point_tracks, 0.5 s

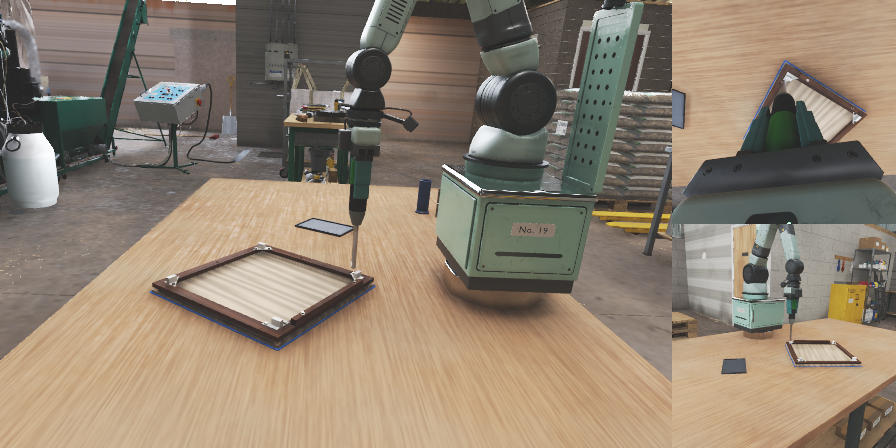R 46 -67 900, -5 95 29, 12 30 -95, 35. Camera 396, 5 -96 -29
0: (362.7, 126.4, 0.865)
1: (356.0, 185.7, 0.926)
2: (360.7, 192.1, 0.874)

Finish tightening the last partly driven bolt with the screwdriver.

0: (362.7, 130.1, 0.867)
1: (356.4, 189.5, 0.924)
2: (360.2, 195.0, 0.881)
